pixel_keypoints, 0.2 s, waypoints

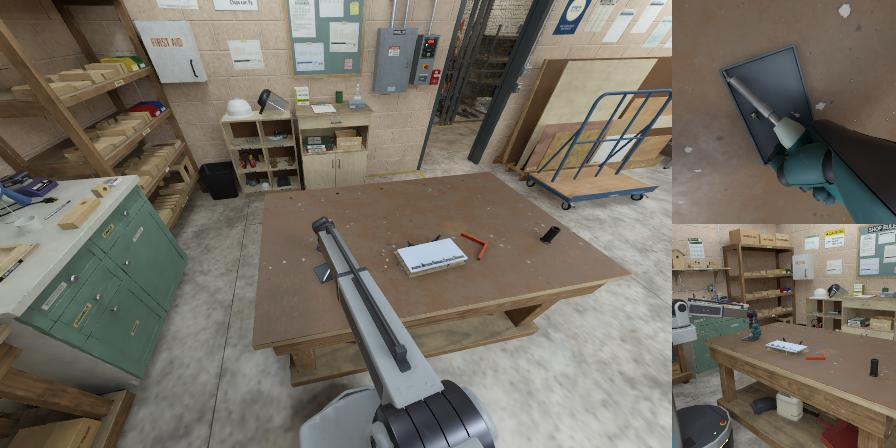R 55 186 1053, 79 61 1, -32 40 86, 0, tips 36 66 102, 19 32 73, 5 28 74, -8 26 68, -20 28 68. Base. Camera 872, 0 -74 -67

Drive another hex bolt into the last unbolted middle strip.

R492534500512557496511559497t497503498i501500494m500501501r501500493l503501484 B500500500
